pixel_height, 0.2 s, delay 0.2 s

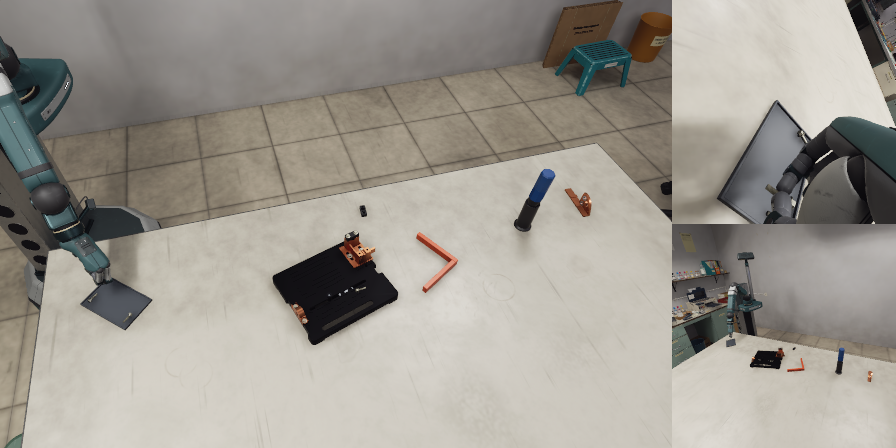R -588 1007 665, -22 97 -12, 79 10 -61, 0, tips 18 38 105, 19 52 107, 7 45 63. Base. Camera 1047, 0 76 65, 100 0 0

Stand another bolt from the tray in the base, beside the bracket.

R094274064500500500501t501507497i501493495m500500500 B500500500
